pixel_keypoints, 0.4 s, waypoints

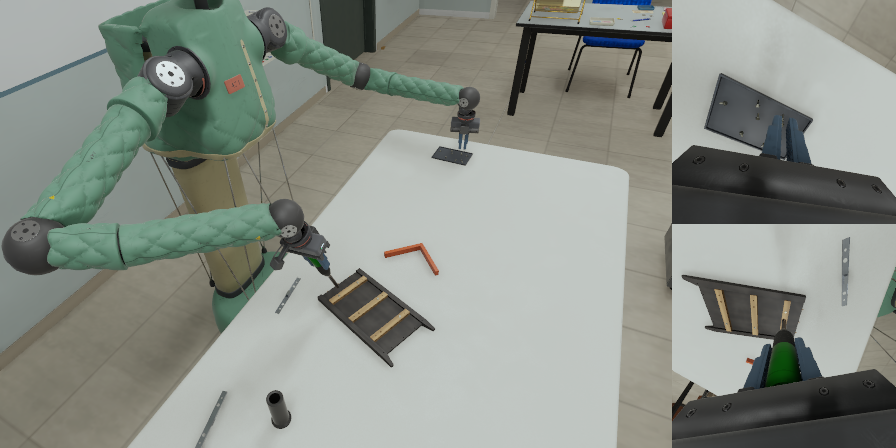R -44 102 1141, 34 55 76, -85 -16 50, 31. L 530 -327 1821, 8 77 64, 96 12 -26, 8. Camera 1011, -8 -76 -65

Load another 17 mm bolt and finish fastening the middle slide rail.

R464521499485557506479555493 L628349505629389504619387506
